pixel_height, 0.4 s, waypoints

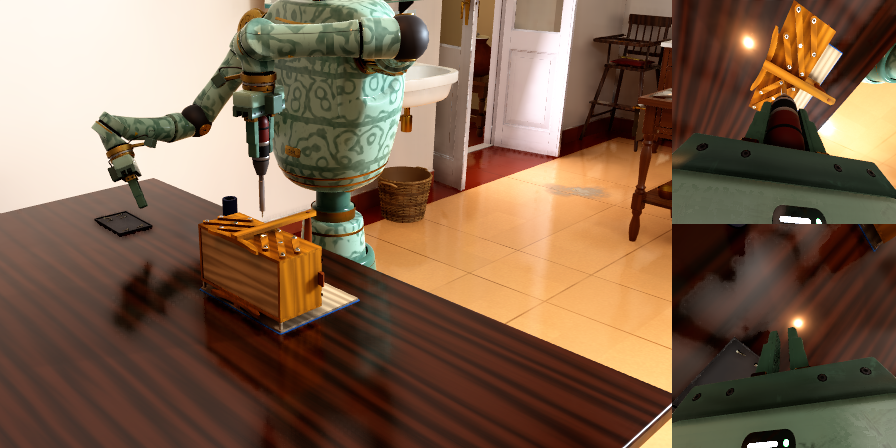R -493 664 1875, 40 85 -33, 11 -40 -91, 13. L -146 411 1492, 0 100 0, 52 0 86, 35. Base. Camera 757, 0 36 93, 100 -1 0

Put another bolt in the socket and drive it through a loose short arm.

R120203070513466536498 L262156332499500500490 B500500500
